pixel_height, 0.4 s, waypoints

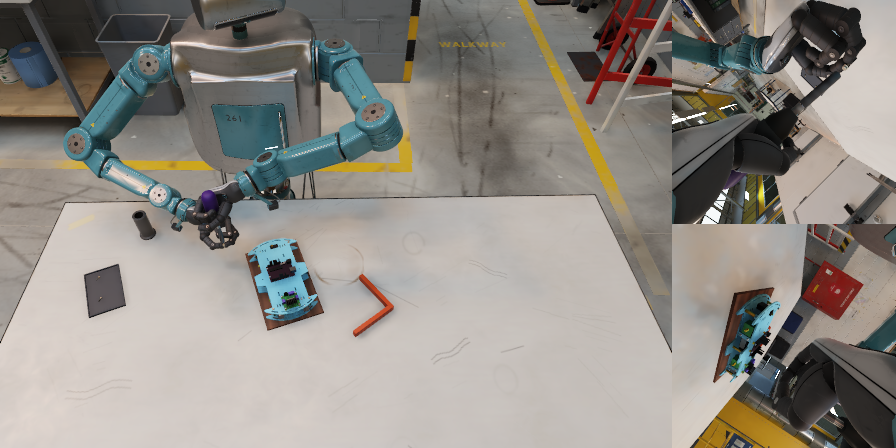R -300 1014 759, 38 23 -89, 92 -1 39, 0, tips 18 41 105, 19 54 107, 7 45 63. L -325 871 707, -35 16 -92, 92 -15 -37, 0, tips 36 -64 102, 20 -35 71, 5 -34 70. Base. Camera 1148, -1 77 64, 100 1 0

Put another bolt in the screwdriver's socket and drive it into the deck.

R224247137501501502500t501504498i501497498m500500500 L199229277500500500500t498498499i503489483m500491486
